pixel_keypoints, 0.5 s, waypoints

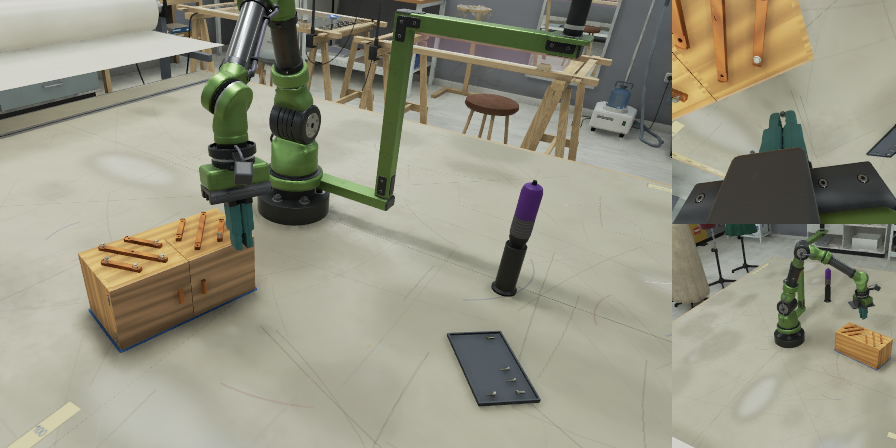R -149 24 801, 2 93 38, 86 -21 46, 6. Camera 1348, 6 -86 -51

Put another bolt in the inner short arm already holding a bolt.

R306381445312480495326481481
